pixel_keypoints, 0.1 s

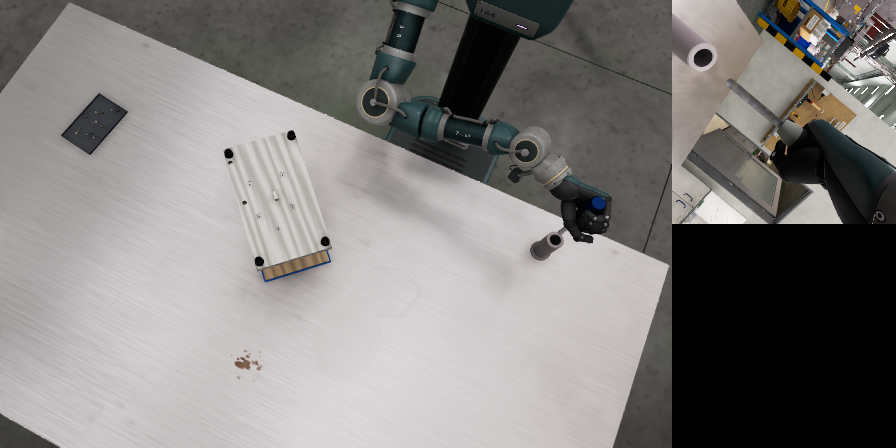R 488 42 1084, 6 98 -21, 98 -2 18, 0, tips 35 63 103, 20 37 68, 6 36 68, -9 32 65, -21 30 63. Base. Camera 1310, 1 -31 -95

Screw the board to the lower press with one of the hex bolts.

R740442499744531500754531500t499502499i501509492m500507489r500508484l500508484 B503477500
